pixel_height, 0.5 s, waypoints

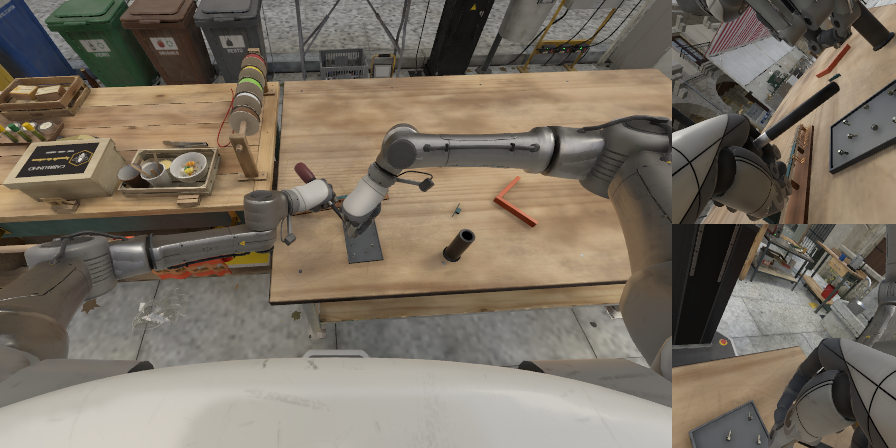R 60 583 339, 0 100 0, -77 0 -64, 0, tips 19 45 122, 20 56 123, 7 48 67, -11 46 60. L -19 643 466, 26 88 40, -81 43 -40, 0, tips 23 -67 114, 22 -45 68, 6 -43 69, -11 -40 64. Base. Head 0 58. Camera 683, 0 85 53, 100 0 0

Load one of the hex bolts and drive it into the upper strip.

R359230101500500500500t501507497i501494497m500500500r500499501 L333206037501500501500t501497498i499499496m501492496r500493493 B500500500
